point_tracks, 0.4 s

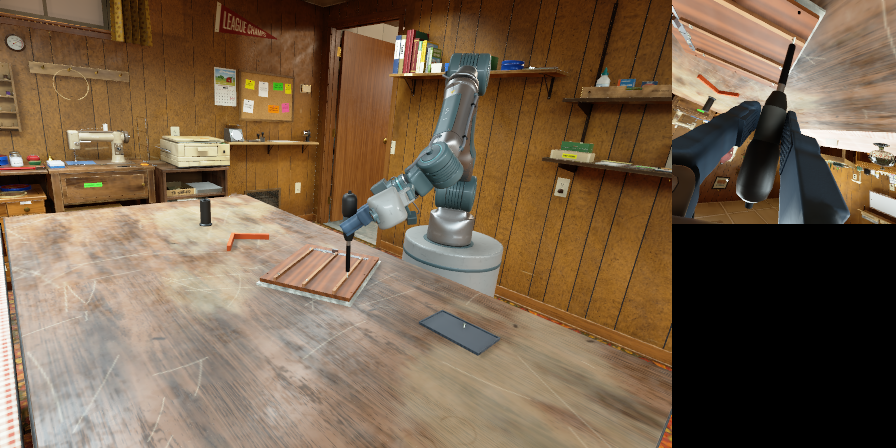R 28 8 889, -77 53 36, -22 30 -93, 30. Base. Camera 1213, 7 -96 -28
0: (389.0, 198.0, 0.846)
1: (348.9, 223.0, 0.912)
2: (344.8, 229.6, 0.866)
base: (0.000, 0.000, 0.000)

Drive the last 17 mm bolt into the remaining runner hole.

0: (380.1, 205.1, 0.865)
1: (340.4, 228.7, 0.927)
2: (336.2, 233.5, 0.888)
